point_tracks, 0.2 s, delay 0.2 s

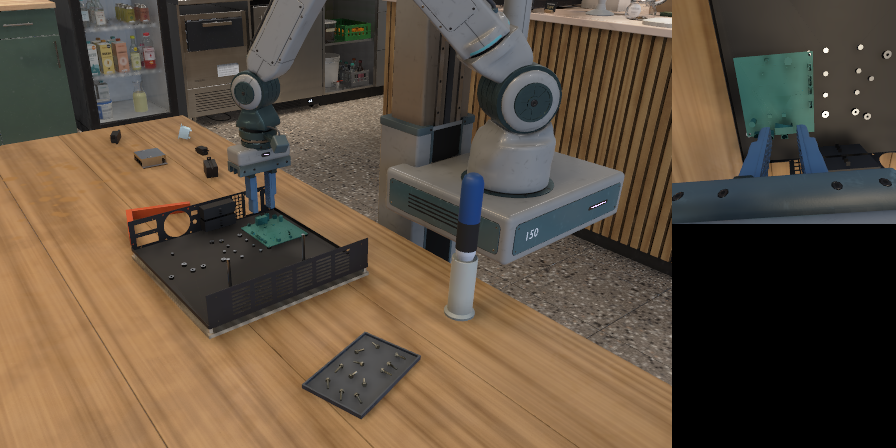R -144 -39 1178, 0 91 42, -79 26 -56, 27. Base. Camera 1304, 0 -90 -43
0: (257.6, 143.3, 1.127)
1: (271.1, 199.9, 1.191)
2: (250.4, 205.6, 1.165)
base: (0.000, 0.000, 0.000)

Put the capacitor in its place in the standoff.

0: (256.6, 121.5, 1.109)
1: (270.4, 180.0, 1.173)
2: (249.4, 185.5, 1.147)
